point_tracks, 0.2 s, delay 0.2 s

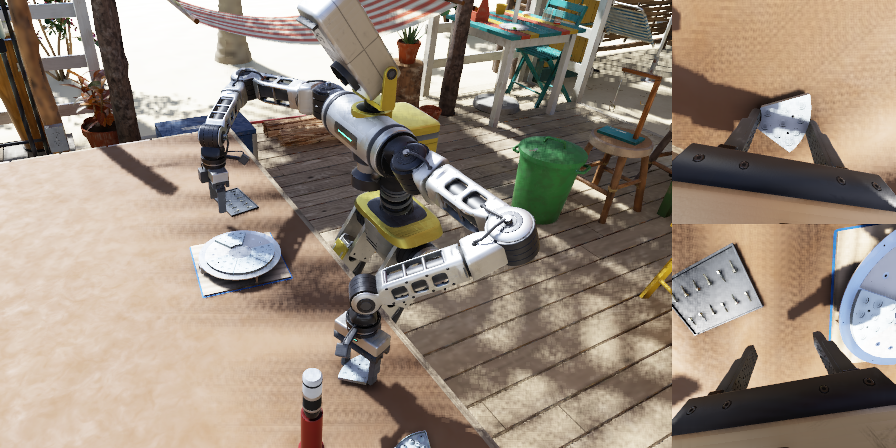R -347 -66 1498, -5 83 56, 46 51 -72, 78. L 49 307 1082, -3 83 55, -74 -39 55, 63. Base. Camera 873, 4 -83 -55
0: (213.5, 163.9, 1.431)
1: (212.2, 192.6, 1.533)
2: (221.9, 208.6, 1.462)
10: (361.4, 326.6, 1.016)
11: (343.3, 357.0, 1.105)
12: (373.2, 378.2, 1.060)
base: (0.000, 0.000, 0.000)

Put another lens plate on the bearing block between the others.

0: (210.2, 159.1, 1.456)
1: (209.2, 187.6, 1.558)
2: (218.6, 203.1, 1.488)
10: (348.0, 310.1, 1.028)
11: (332.3, 343.2, 1.113)
12: (359.0, 360.0, 1.076)
